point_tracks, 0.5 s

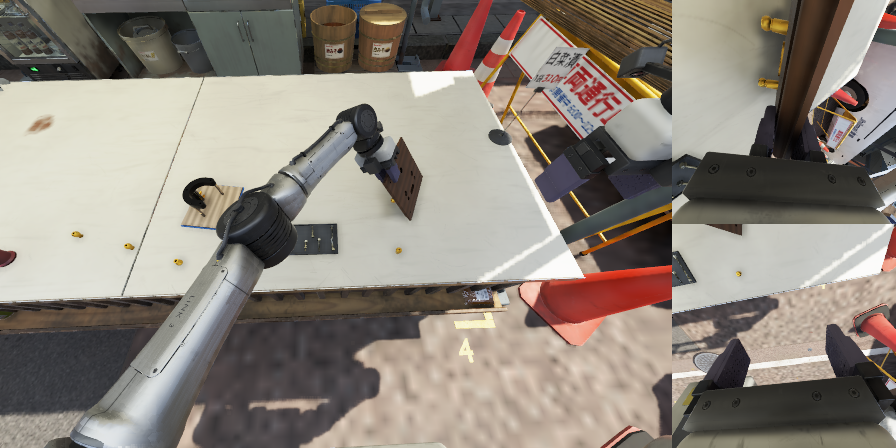R 332 -52 293, 0 46 89, 100 -4 2, 94. L 148 -132 615, 59 56 58, 72 -4 -69, 22. Base. Head -2 63. Camera 613, 0 -45 -89
0: (734.7, 94.0, 0.186)
1: (546.2, 184.6, 0.292)
2: (631.6, 181.3, 0.294)
10: (366.8, 141.1, 0.545)
11: (395.8, 173.4, 0.601)
12: (382.3, 176.3, 0.630)
base: (0.000, 0.000, 0.000)
head: (-0.042, 1.099)

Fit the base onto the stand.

0: (886.7, 0.0, 0.135)
1: (591.1, 151.1, 0.241)
2: (694.2, 147.4, 0.242)
10: (369.3, 119.4, 0.492)
11: (397.3, 157.6, 0.555)
12: (390.2, 159.5, 0.569)
